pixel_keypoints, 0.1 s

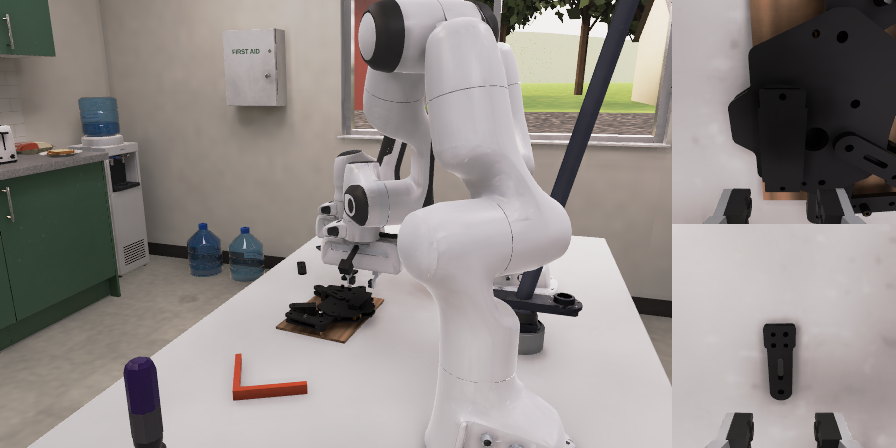R 40 79 1494, 1 96 27, 91 10 -41, 36. L 61 135 1245, 1 96 27, -91 -11 41, 39. Camera 545, -1 -96 -26

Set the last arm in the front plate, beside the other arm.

R513481501504540501522544501 L520492483508564483532567487
